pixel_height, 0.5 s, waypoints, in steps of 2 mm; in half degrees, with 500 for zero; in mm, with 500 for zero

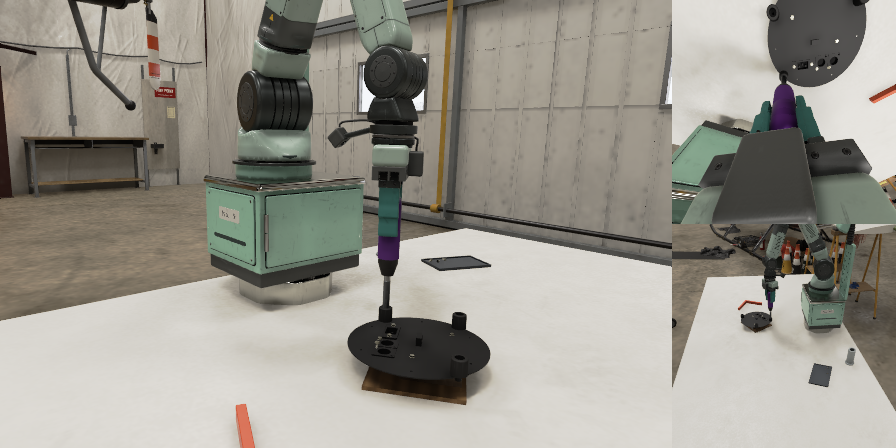R 84 141 733, 0 100 0, -20 0 -98, 33. Camera 1091, 0 19 98, 100 -2 0

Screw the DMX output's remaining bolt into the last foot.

R388227473500500500467
